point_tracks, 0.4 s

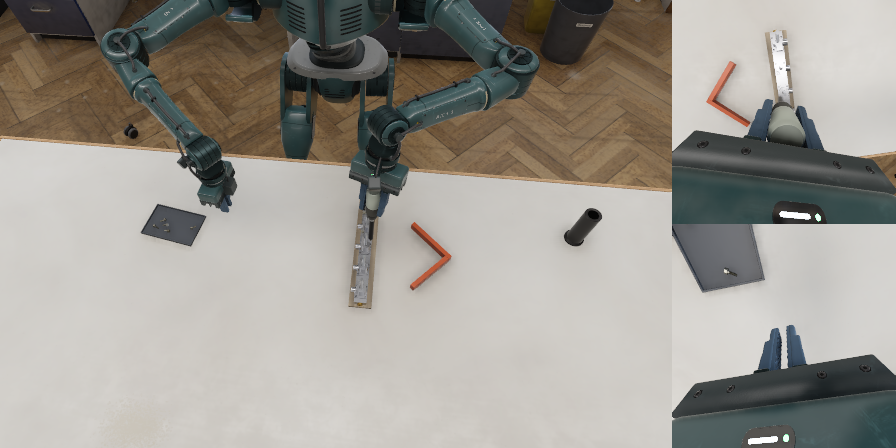R -287 -49 1178, 2 51 86, 24 -84 50, 9. L 79 -38 995, -9 70 71, -89 -37 26, 32. Base. Camera 1035, -3 -52 -86
0: (213.1, 176.3, 1.075)
1: (222.8, 208.7, 1.170)
2: (226.8, 199.5, 1.185)
10: (379.5, 162.3, 0.910)
11: (360.3, 201.5, 1.002)
12: (381.9, 210.0, 0.988)
base: (0.000, 0.000, 0.000)

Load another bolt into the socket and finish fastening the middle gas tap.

0: (195.4, 180.8, 1.073)
1: (213.4, 212.6, 1.168)
2: (214.5, 203.0, 1.183)
10: (379.5, 162.0, 0.909)
11: (366.9, 203.8, 0.997)
12: (375.2, 207.1, 0.992)
